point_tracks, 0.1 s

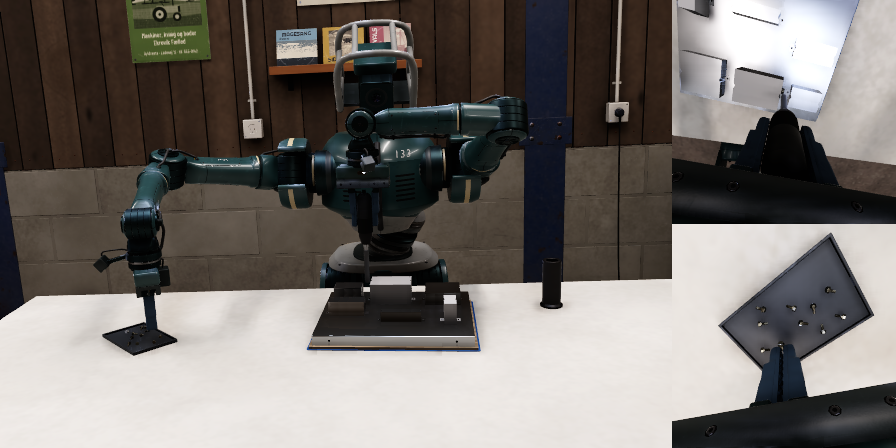R -377 202 1413, 5 98 21, -30 -19 93, 2. L 63 -8 1490, 5 98 21, -99 2 14, 33. Base. Camera 1279, -5 -98 -21
0: (144.2, 265.4, 1.387)
1: (150.9, 323.7, 1.403)
2: (150.3, 320.2, 1.423)
10: (361.8, 163.9, 1.465)
11: (351.8, 219.4, 1.494)
12: (376.3, 218.9, 1.487)
base: (0.000, 0.000, 0.000)

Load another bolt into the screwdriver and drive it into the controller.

0: (144.3, 265.5, 1.388)
1: (150.9, 323.5, 1.404)
2: (150.4, 320.4, 1.422)
10: (361.8, 163.5, 1.465)
11: (355.9, 219.0, 1.493)
12: (372.1, 218.7, 1.488)
